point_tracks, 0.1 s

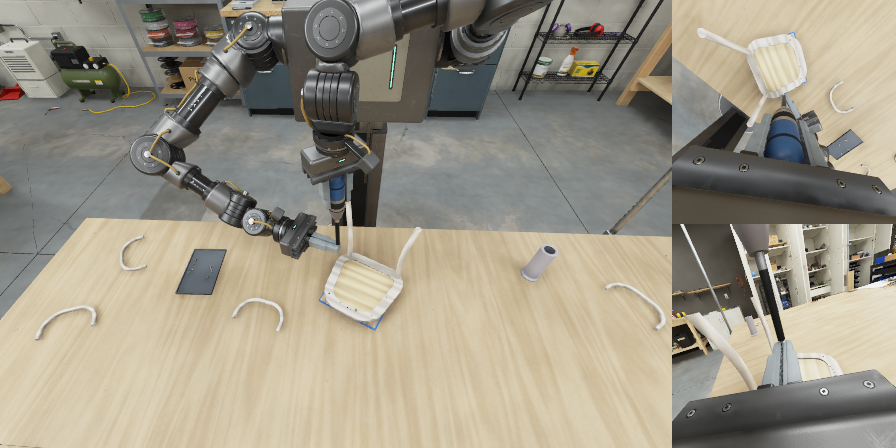R -3 54 732, 92 28 -27, -39 69 -62, 2. L 1 -51 610, 3 67 74, -89 36 -29, 35. Base. Camera 713, -2 -67 -74
0: (289.8, 231.3, 0.765)
1: (335.6, 242.2, 0.739)
2: (332.1, 248.7, 0.725)
10: (333.3, 145.8, 0.522)
11: (323.1, 202.0, 0.602)
12: (347.3, 192.9, 0.618)
base: (0.000, 0.000, 0.000)

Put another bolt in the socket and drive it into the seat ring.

0: (288.9, 227.3, 0.756)
1: (335.0, 241.3, 0.738)
2: (331.7, 247.4, 0.726)
10: (333.9, 145.8, 0.521)
11: (330.8, 198.8, 0.608)
12: (339.7, 195.5, 0.613)
